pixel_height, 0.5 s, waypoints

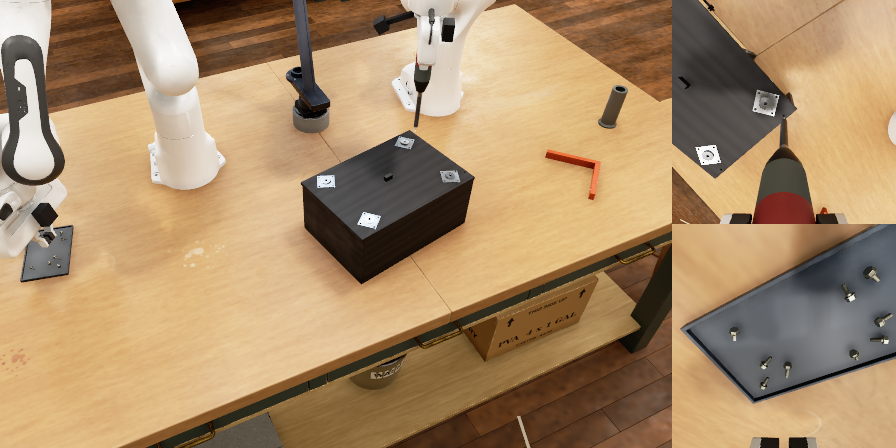R -601 925 876, 26 96 -7, 24 1 97, 5. L 184 656 1140, -1 100 0, 9 0 100, 35. Camera 998, 0 71 70, 100 0 0

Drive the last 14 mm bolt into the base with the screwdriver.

R048240062500502501502 L423055342500500500465
